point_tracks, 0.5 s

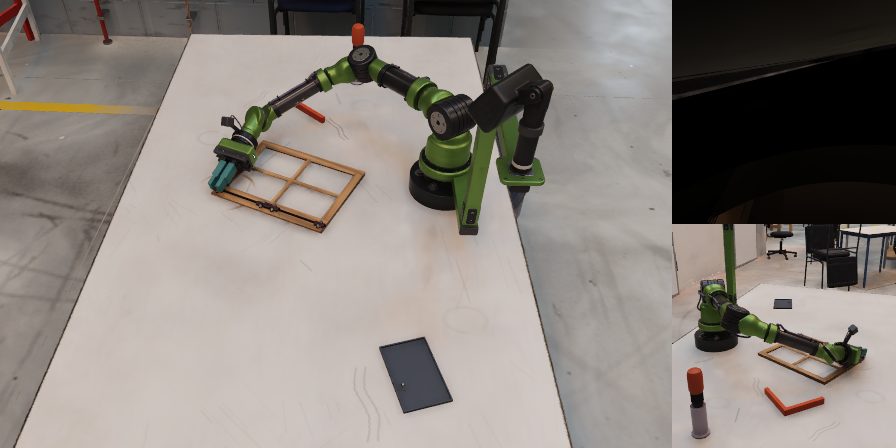R -296 -98 1567, -43 81 -40, 89 30 -33, 11. Camera 1043, -1 -72 -69
0: (239.4, 146.6, 1.615)
1: (210.7, 181.6, 1.572)
2: (221.1, 185.1, 1.562)

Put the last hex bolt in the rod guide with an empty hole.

0: (246.5, 141.3, 1.599)
1: (217.8, 176.6, 1.556)
2: (228.3, 180.1, 1.545)
